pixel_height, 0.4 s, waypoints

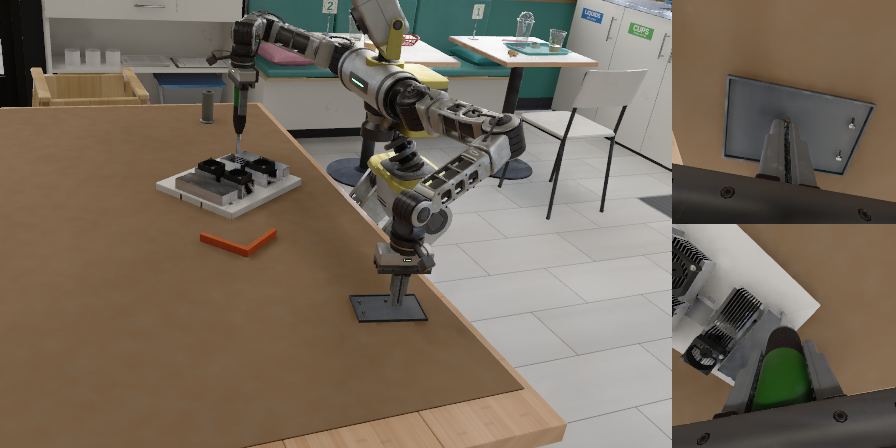R -204 636 1967, -1 100 0, -38 0 92, 37. L 210 787 1275, 0 100 0, -99 0 -17, 2. Base. Camera 818, 5 44 90, 99 -11 0

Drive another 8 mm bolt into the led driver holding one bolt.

R239108179500500501463 L396298031500502500503 B500500500
